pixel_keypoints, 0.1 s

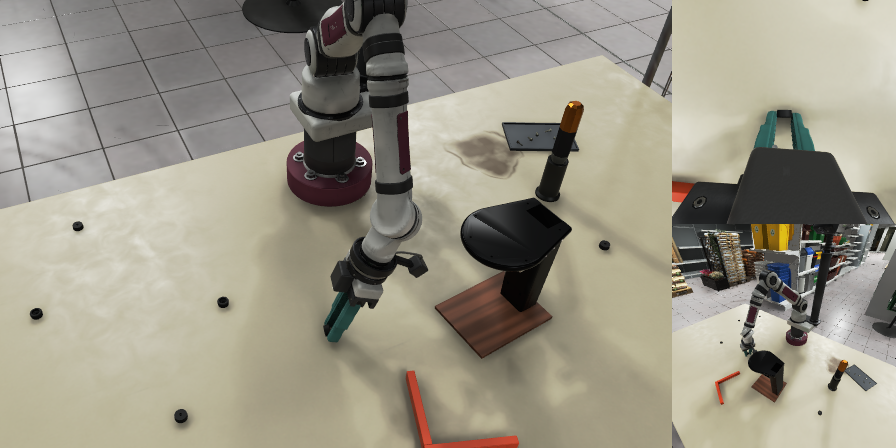R -4 165 1060, -36 71 60, -17 -68 71, 18. Camera 871, 2 -72 -69

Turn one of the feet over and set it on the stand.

R525569485501657490498633487
